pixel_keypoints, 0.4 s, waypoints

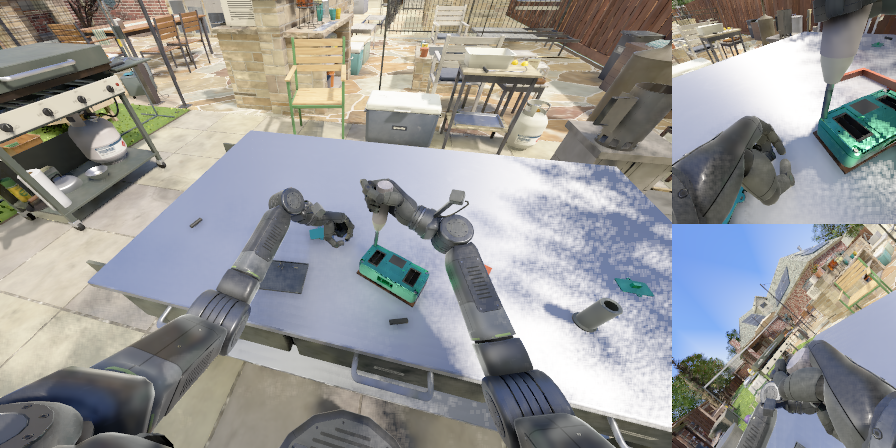R 46 -66 562, -100 2 -8, -7 -82 57, 0, tips 37 65 102, 20 35 72, 6 33 72, -9 28 69, -21 28 68. L 27 60 745, 37 85 38, -69 52 -50, 0, tips 18 -36 107, 18 -58 108, 6 -43 74, -10 -40 66, -21 -39 59. Base. Head 14 42. Camera 598, -1 -70 -71

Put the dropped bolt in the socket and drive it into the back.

R569457509520463508519453508t497509495i502509480m500510486r499512484l499513477 L493476499507530504509526498t500500500i500500500m500500500r500500500l500500501 B500500500
